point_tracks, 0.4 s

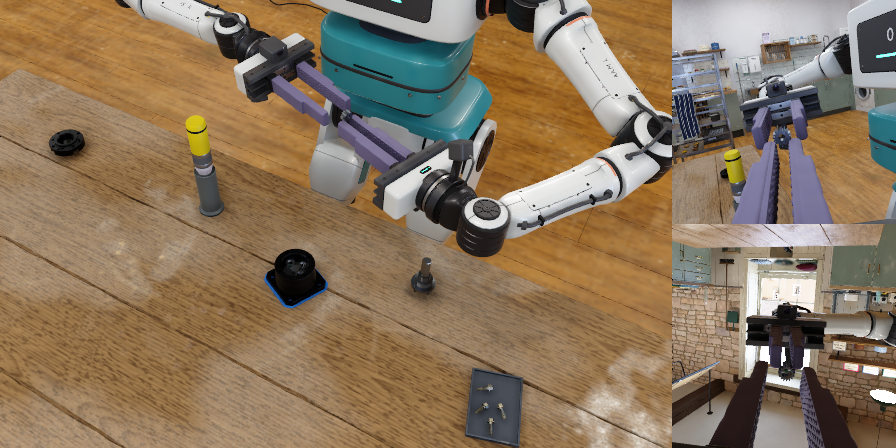R -5 -173 1020, 65 57 -51, 76 -54 37, 32. L 23 -142 1009, -65 -57 51, 76 -48 44, 11. Base. Camera 945, 0 -67 -74
0: (282.8, 71.7, 1.081)
1: (318.1, 116.0, 1.010)
2: (344.4, 99.7, 1.029)
10: (406.8, 169.8, 0.948)
11: (358.1, 123.0, 1.016)
12: (342.4, 131.6, 1.003)
base: (0.000, 0.000, 0.000)

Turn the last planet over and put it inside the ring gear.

0: (283.5, 63.2, 1.067)
1: (319.4, 108.2, 0.997)
2: (345.9, 90.8, 1.015)
10: (406.8, 169.7, 0.948)
11: (357.2, 123.4, 1.015)
12: (343.3, 131.0, 1.003)
